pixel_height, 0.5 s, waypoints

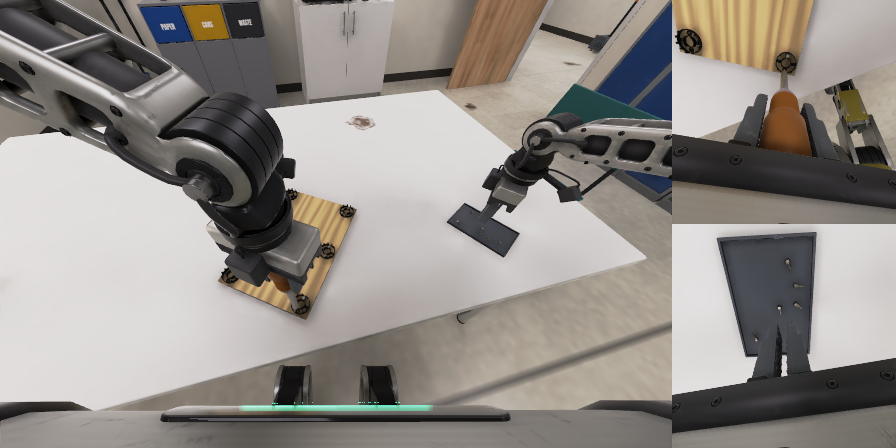R 362 415 351, -2 100 -1, -58 -2 -81, 7. L -76 303 137, -1 100 0, 92 0 -39, 37. Base. Head 0 52. Camera 467, 0 79 62, 100 0 0

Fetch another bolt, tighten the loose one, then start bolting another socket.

R481219035501506498501 L282277165500500500490 E500499
